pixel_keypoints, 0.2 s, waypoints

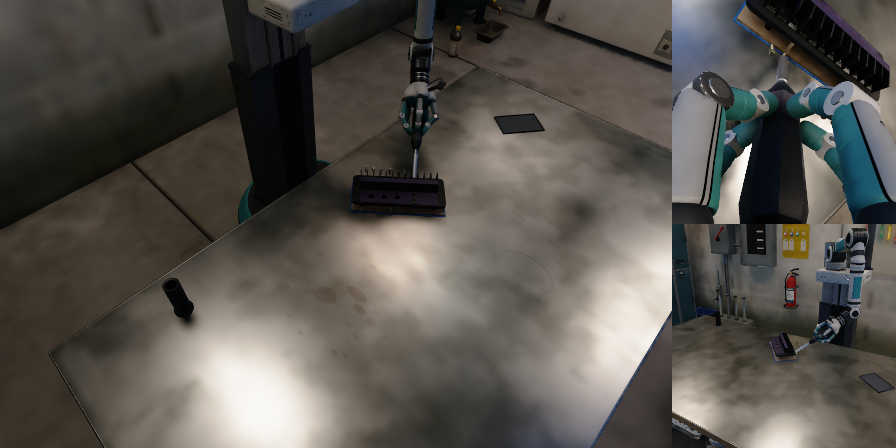R 252 -293 1389, -8 99 -9, -93 -4 37, 26, tips 0 -22 143, 16 -6 143, 8 17 143, -16 17 144, -23 -9 144. Base. Camera 973, -1 -65 -76

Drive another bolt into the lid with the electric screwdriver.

R581305500584360502574361498t497524485i471511476m487472478r519466470l537515470 B500500500
